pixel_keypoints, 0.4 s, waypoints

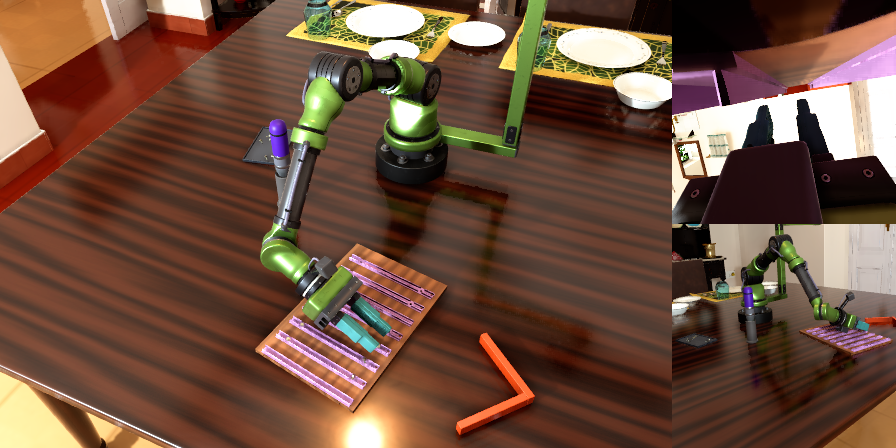R 67 186 945, 75 65 -13, 58 -57 58, 28. Camera 819, -4 -74 -68

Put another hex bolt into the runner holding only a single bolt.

R486567503525660501545629502
